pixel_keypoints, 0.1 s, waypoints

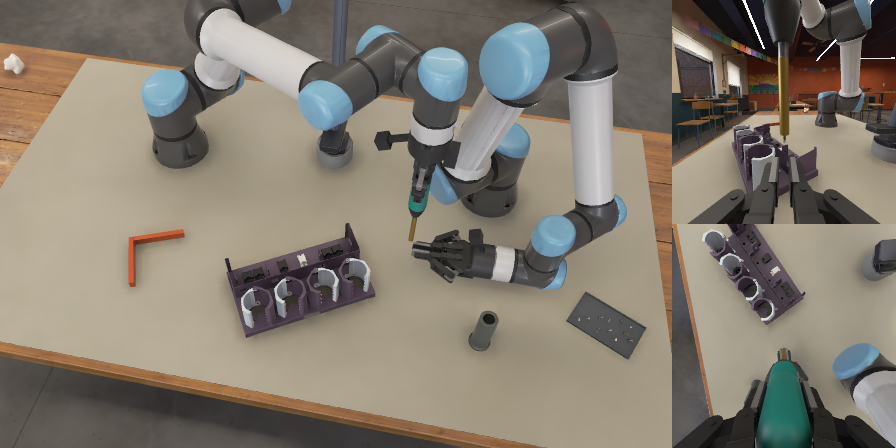R 162 -74 1166, -1 58 82, 27 -78 56, 36. L 192 59 1340, -98 -16 10, 19 -79 58, 10. Camera 2011, 0 -59 -81

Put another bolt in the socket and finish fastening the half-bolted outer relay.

R577369507568447509572420504 L656557496602536497600553497
